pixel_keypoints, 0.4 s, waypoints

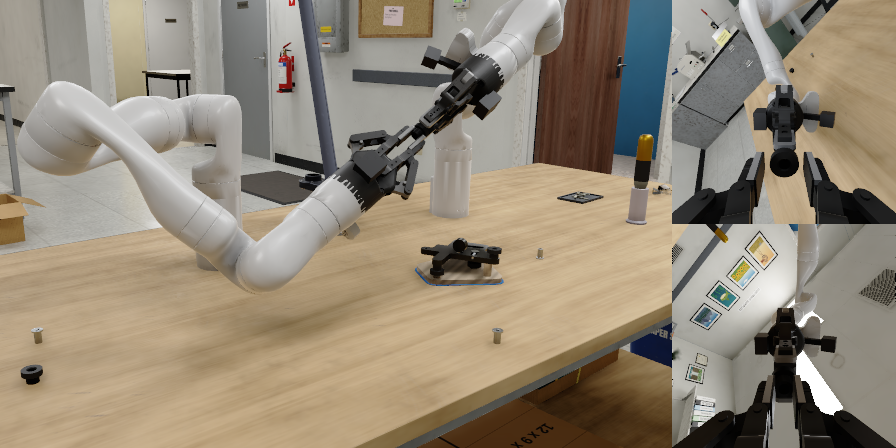R 112 -127 1061, 69 -61 39, -70 -69 18, 15. L 149 -162 1082, -69 62 -38, -16 39 91, 36. Camera 1189, 0 -97 -26

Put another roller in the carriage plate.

R518445500575384501565371499 L636289500586363500596335500
